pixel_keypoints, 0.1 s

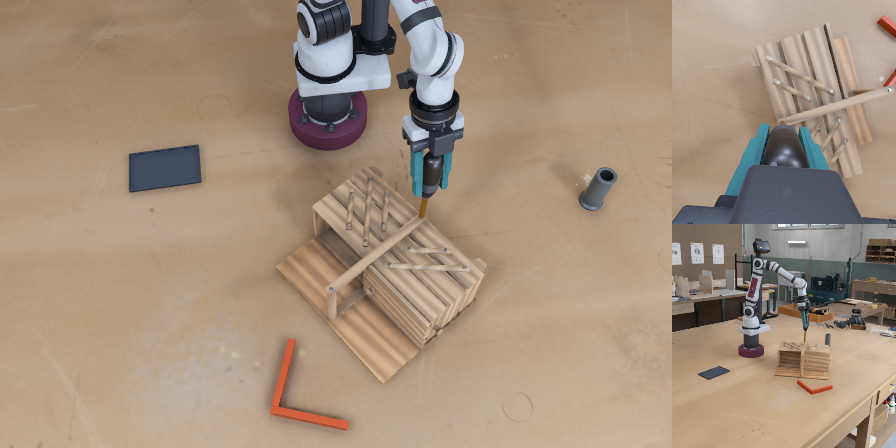R 150 -64 1006, 8 66 75, -95 28 -15, 33. Camera 1090, -1 -49 -87

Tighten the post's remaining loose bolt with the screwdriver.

R594354502598438499586443504
